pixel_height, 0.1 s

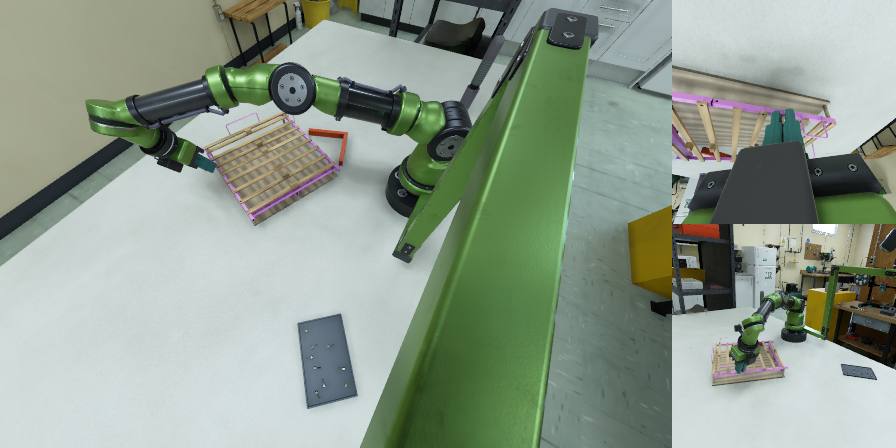R -341 451 420, 18 91 36, -92 2 40, 6. Camera 528, 0 88 47, 100 0 0

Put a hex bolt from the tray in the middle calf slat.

R207165075500500501498
